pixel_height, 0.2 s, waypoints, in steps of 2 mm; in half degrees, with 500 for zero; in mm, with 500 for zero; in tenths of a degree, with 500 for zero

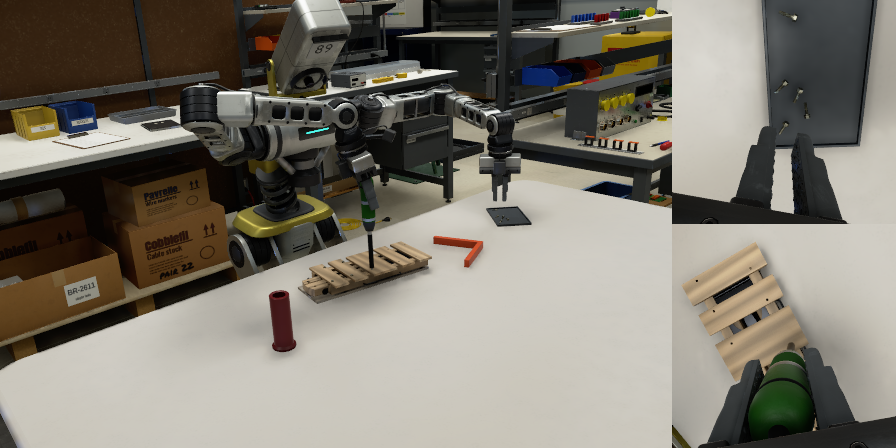R 50 433 1334, 26 96 6, 25 -1 -97, 31. L 431 561 1700, 1 100 -1, 96 -2 -27, 14. Base. Camera 1398, -2 34 94, 100 7 0

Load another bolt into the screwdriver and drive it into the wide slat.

R370203479500500500490 L499198417514509494500 B500500500
